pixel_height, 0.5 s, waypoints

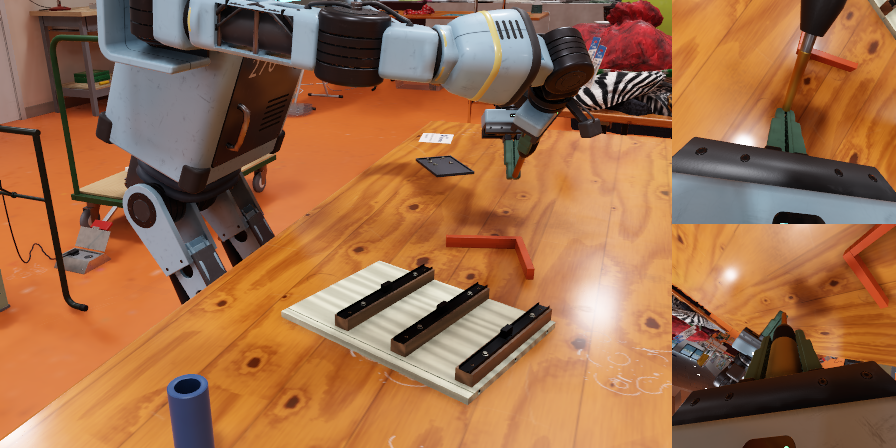R 331 282 1094, 4 72 69, -65 55 -53, 32. L 336 377 1203, -3 87 -49, -100 0 5, 2. Base. Camera 471, -1 37 93, 100 2 0

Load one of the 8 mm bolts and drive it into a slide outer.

R530137189500500500468 L513172094500500500515 B500500500
